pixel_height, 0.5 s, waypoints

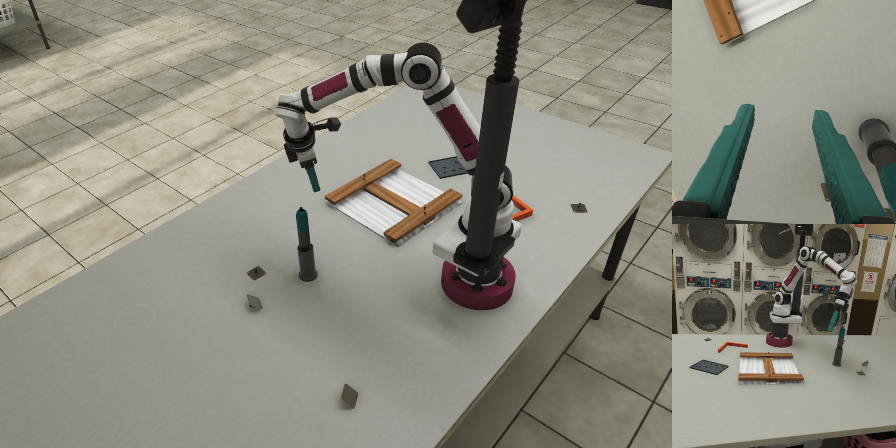R -93 759 1130, 10 94 33, 27 29 -92, 46. Camera 975, -3 62 78, 100 5 0

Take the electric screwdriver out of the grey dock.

R298195241466543519500
